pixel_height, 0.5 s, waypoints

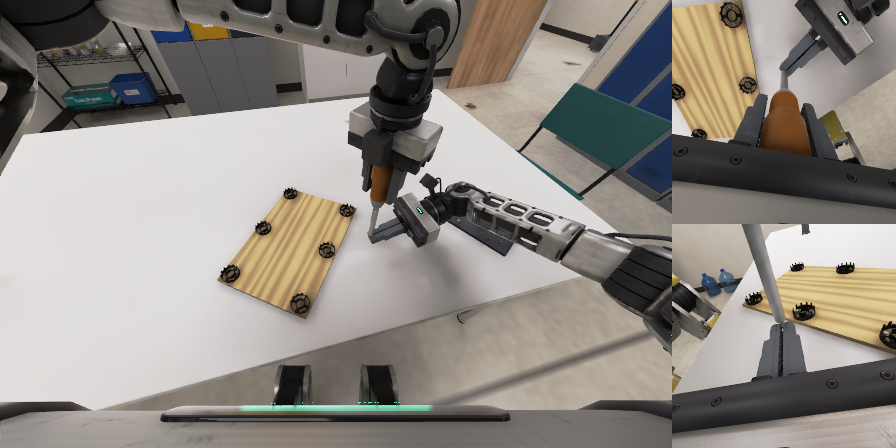R 84 403 281, -92 22 -33, -34 0 94, 2. L 73 260 276, 0 100 0, 76 0 -65, 37. Base. Head 0 52. Camera 463, 0 79 62, 100 0 0

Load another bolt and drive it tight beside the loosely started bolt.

R374235060500500500498 L379188203500496500490 E500499
